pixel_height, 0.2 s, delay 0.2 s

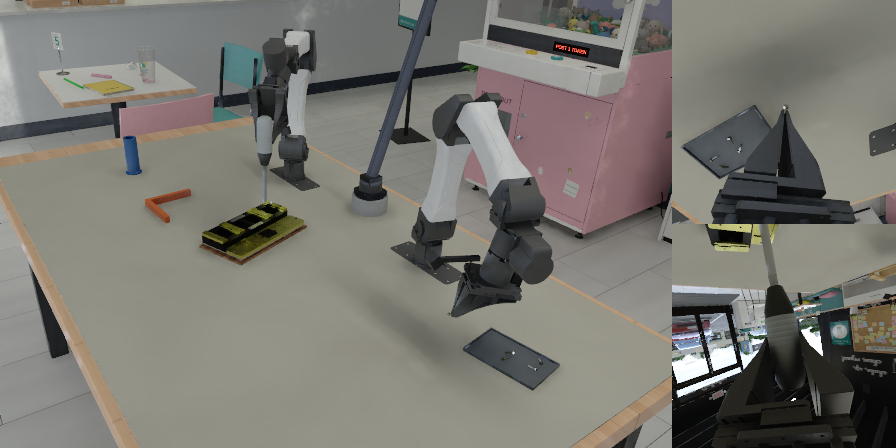R -155 479 1382, -14 45 -88, 99 1 -15, 37. L 248 662 945, -20 98 4, -7 -5 100, 2. Camera 723, 1 45 89, 100 -3 0

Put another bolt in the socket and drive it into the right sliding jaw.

R290130274479487505490 L422297070501525516498
